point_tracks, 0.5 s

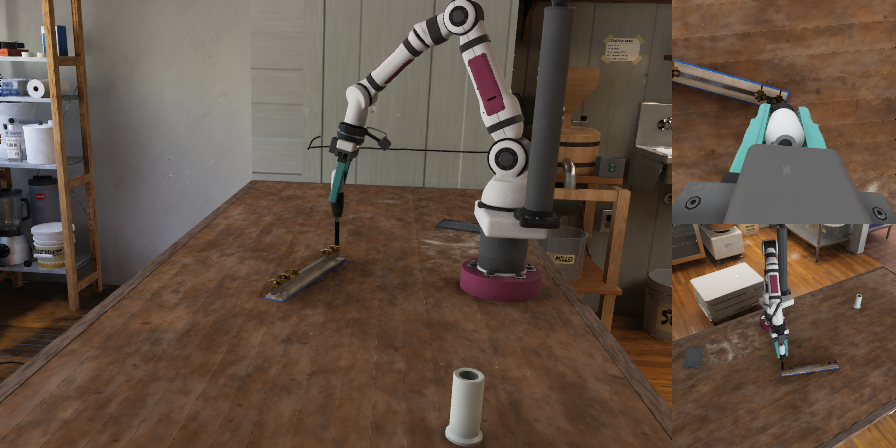R 0 -68 1487, -24 93 28, 26 -22 94, 30. Camera 470, 2 -97 -25
0: (347.4, 146.3, 1.453)
1: (332.2, 196.4, 1.463)
2: (337.6, 192.7, 1.511)

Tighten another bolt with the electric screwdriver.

0: (347.5, 142.3, 1.451)
1: (332.8, 192.1, 1.466)
2: (337.1, 189.2, 1.504)
